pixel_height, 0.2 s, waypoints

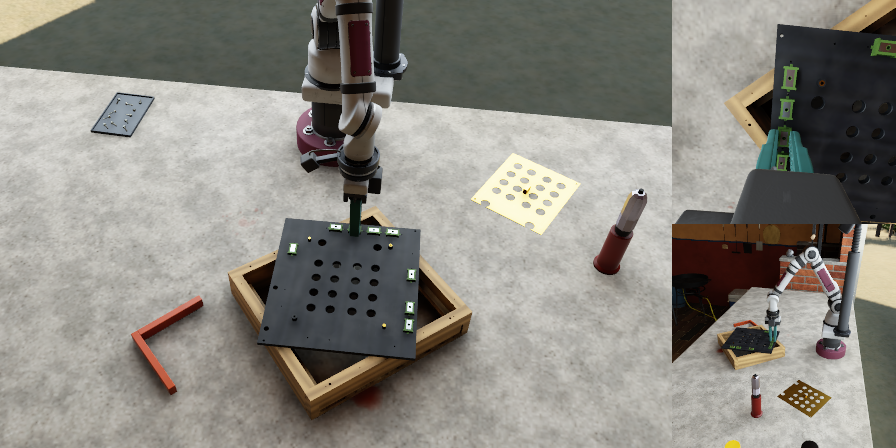R 36 883 815, -1 100 0, -12 0 -99, 12. Camera 966, 0 73 68, 100 0 0

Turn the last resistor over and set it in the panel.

R354224085500500500515
